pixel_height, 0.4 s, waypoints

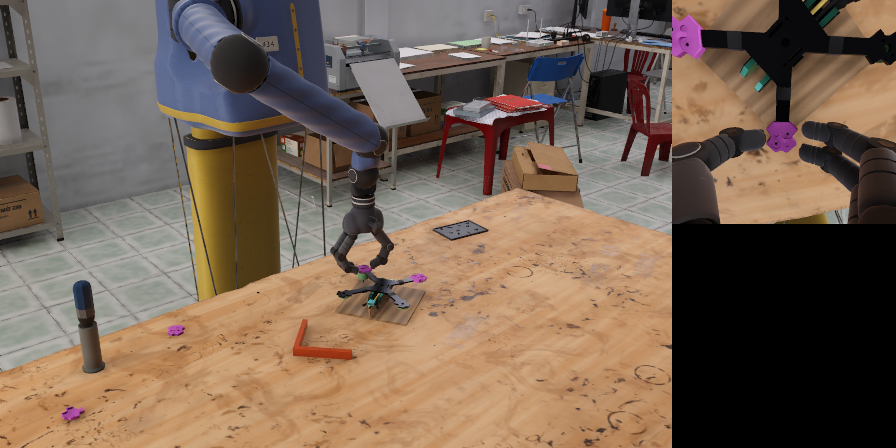R 71 843 1741, 1 100 -3, -92 -1 -39, 39, tips 0 -32 159, 15 29 161, -15 29 161. Base. Camera 893, 0 38 93, 100 0 0

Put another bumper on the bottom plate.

R362265057500500500501t500501499i500502500m500502500 B500500500
